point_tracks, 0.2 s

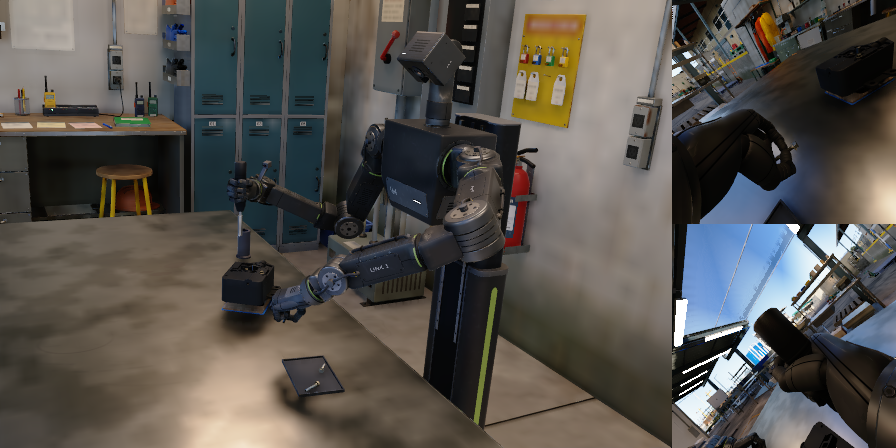R -243 -94 1744, 37 19 -91, -91 -10 -40, 0, tips 30 52 88, 16 29 62, 5 30 63, -7 23 59, -17 23 59. L -113 215 1453, -15 81 57, 96 25 -10, 0, tips 16 -35 90, 16 -46 91, 5 -38 53, -9 -36 47, -18 -35 43. Base. Camera 699, 6 -96 -28
0: (233.6, 181.7, 1.853)
1: (247.6, 188.3, 1.748)
2: (240.4, 187.4, 1.740)
3: (0.030, 0.052, 0.088)
4: (0.016, 0.029, 0.062)
5: (0.005, 0.030, 0.063)
6: (-0.007, 0.023, 0.059)
7: (-0.017, 0.023, 0.059)
10: (290.5, 278.5, 1.385)
11: (288.6, 320.8, 1.452)
12: (280.0, 318.4, 1.454)
13: (0.016, -0.035, 0.090)
14: (0.016, -0.046, 0.091)
15: (0.005, -0.038, 0.053)
16: (-0.009, -0.036, 0.047)
17: (-0.018, -0.035, 0.043)
base: (0.000, 0.000, 0.000)

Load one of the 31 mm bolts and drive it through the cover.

0: (233.6, 181.2, 1.849)
1: (247.9, 188.1, 1.744)
2: (240.7, 187.2, 1.736)
3: (0.028, 0.062, 0.081)
4: (0.017, 0.038, 0.043)
5: (0.005, 0.035, 0.042)
6: (-0.008, 0.035, 0.040)
7: (-0.019, 0.034, 0.037)
10: (288.7, 279.5, 1.377)
11: (285.2, 315.2, 1.459)
12: (276.5, 313.3, 1.458)
13: (0.017, -0.048, 0.082)
14: (0.019, -0.031, 0.080)
16: (-0.009, -0.037, 0.047)
17: (-0.018, -0.034, 0.043)
